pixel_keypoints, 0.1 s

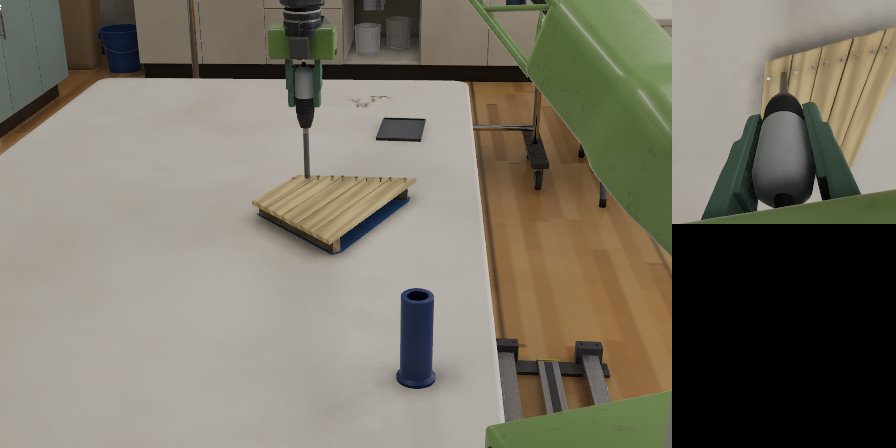R -54 -205 1630, 2 92 39, 99 3 -13, 32. Base. Camera 1381, -2 -92 -39

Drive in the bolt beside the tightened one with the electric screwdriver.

R466225501457327501480328502
